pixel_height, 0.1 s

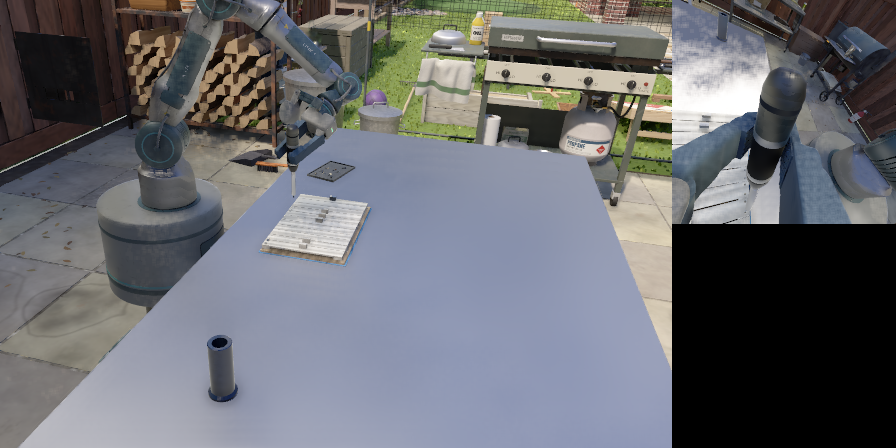R -116 469 1296, -60 50 -62, -78 -22 58, 27. Base. Camera 668, 2 45 89, 100 -4 0

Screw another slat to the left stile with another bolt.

R273157200490503500473
